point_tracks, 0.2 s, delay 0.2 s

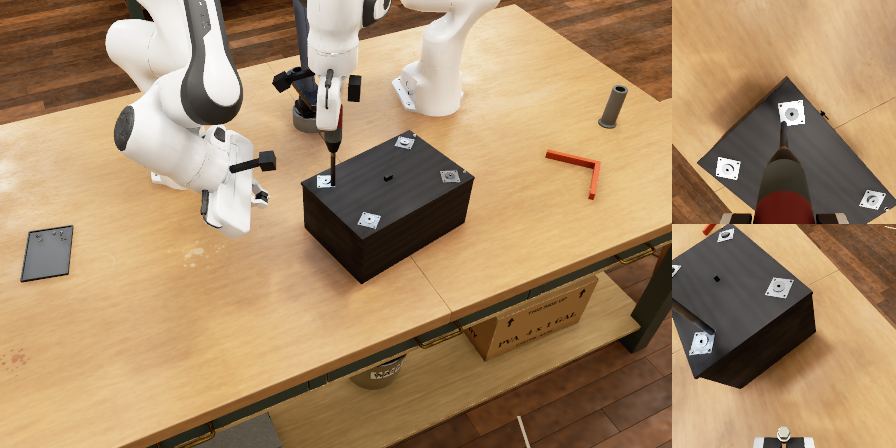R -139 -47 1124, 68 37 64, 3 85 -52, 2. L -8 -207 1161, -2 70 71, 9 -71 70, 36. Camera 998, 0 -70 -71
0: (206.9, 169.7, 1.048)
1: (260.0, 192.3, 1.130)
2: (259.6, 202.3, 1.119)
10: (331.8, 58.1, 1.075)
11: (332.0, 106.0, 1.180)
12: (329.2, 123.1, 1.142)

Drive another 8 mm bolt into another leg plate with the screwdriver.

0: (233.1, 161.6, 1.062)
1: (283.5, 184.3, 1.145)
2: (283.4, 194.5, 1.133)
10: (337.1, 46.6, 1.047)
11: (333.2, 101.6, 1.140)
12: (332.9, 108.0, 1.126)
